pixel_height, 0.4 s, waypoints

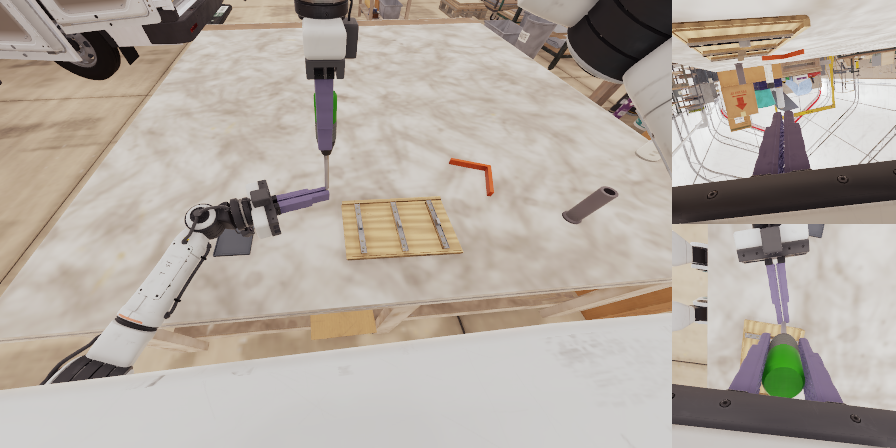R -21 244 365, -2 100 0, -9 0 100, 37. L -30 399 361, 93 7 36, -36 0 93, 3. Base. Camera 538, 0 82 57, 100 0 0

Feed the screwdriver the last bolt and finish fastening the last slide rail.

R323133295500500500490 L322190150501500499503 B500500500
